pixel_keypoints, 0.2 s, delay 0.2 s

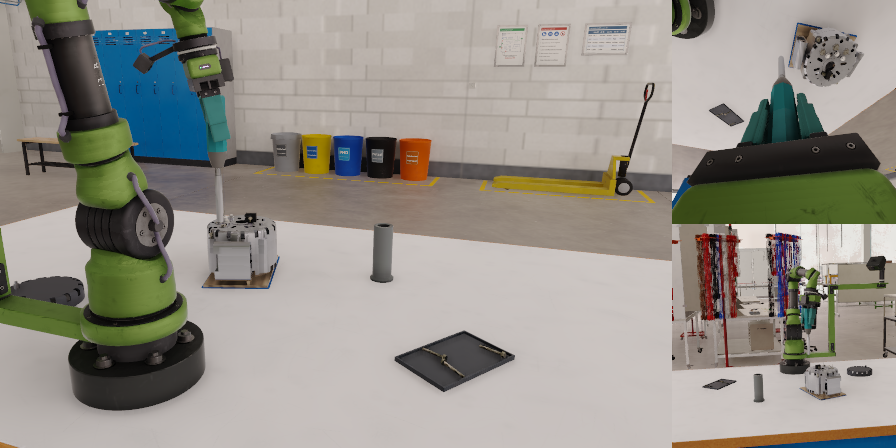R -200 -157 877, 19 93 33, -35 -25 91, 36. Camera 383, 1 -97 -26

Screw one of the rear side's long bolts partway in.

R355256530376363535373360523
